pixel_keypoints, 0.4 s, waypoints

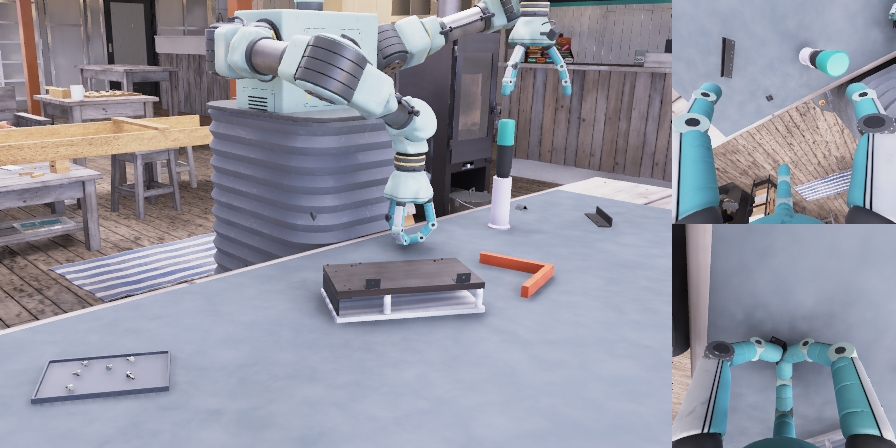R 140 39 1323, -1 96 27, 54 23 -81, 0, tips 0 -11 132, 6 3 132, -6 4 132. L 419 -297 1460, -1 96 27, -74 17 -65, 142, tips 0 82 147, 71 -41 147, -71 -41 147. Base. Camera 389, 1 -96 -26

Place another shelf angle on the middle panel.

R571416491567505489571506493t500506497i492495493m508495494 L694211500668298500708295500
